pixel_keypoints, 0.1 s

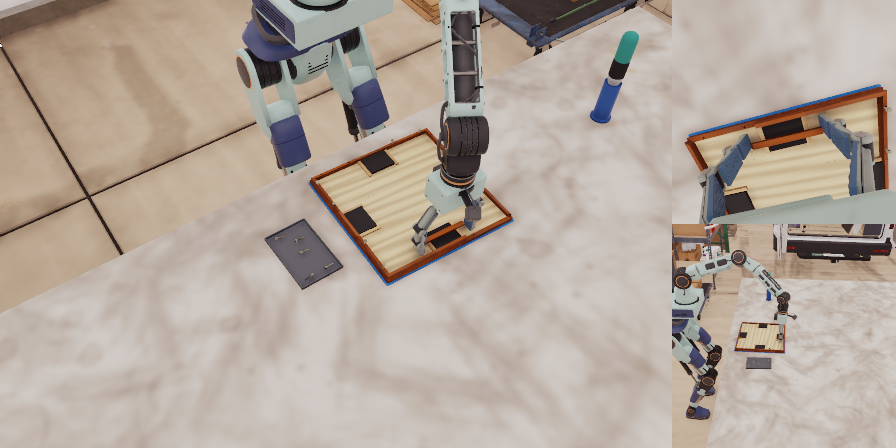R 219 23 1366, 0 61 79, -86 40 -31, 112. Base. Camera 1099, -1 -63 -78

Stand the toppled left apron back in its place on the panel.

R615454497632494496582532498
